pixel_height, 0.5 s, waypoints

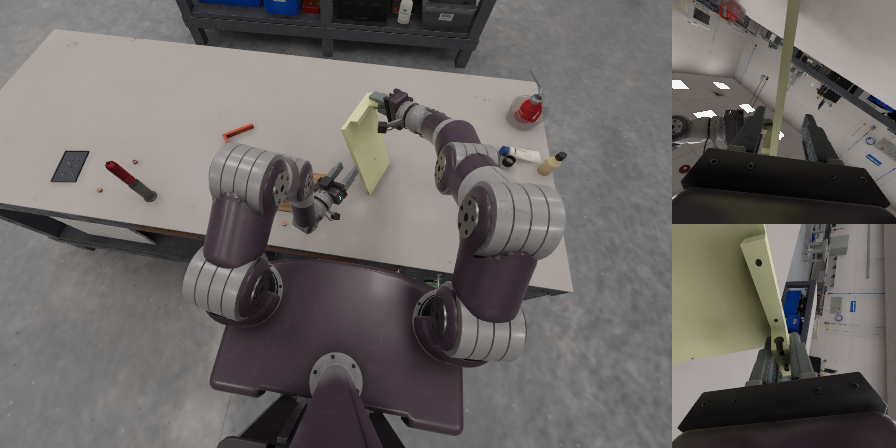R 121 622 678, -56 34 76, -32 -93 18, 20. L 35 755 519, 56 1 83, -78 35 53, 52. Base. Camera 918, 0 92 40, 100 0 0

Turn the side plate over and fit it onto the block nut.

R376098302501503505480 L346168164500500500500 B500500500
